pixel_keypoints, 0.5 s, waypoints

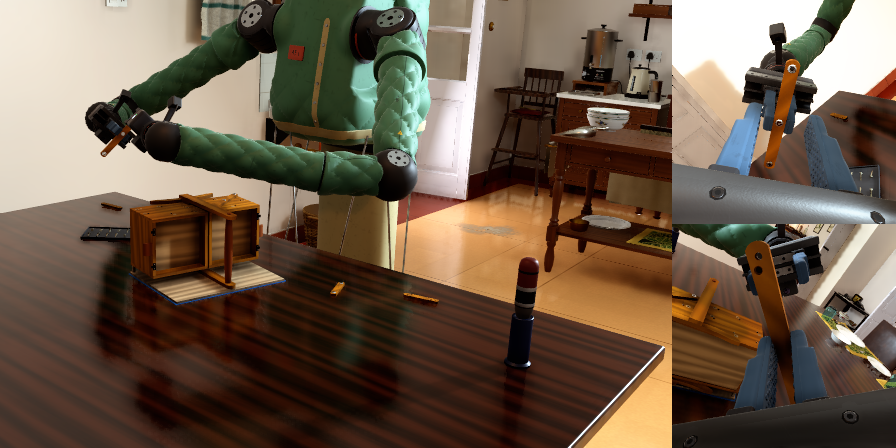R -521 -218 1943, 46 29 -84, -59 -60 -54, 13. L -460 -228 1880, -47 -25 85, 59 62 51, 36. Camera 631, 5 -96 -27

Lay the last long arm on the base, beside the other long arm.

R279348490293364487287356491 L319366500313366500296341500
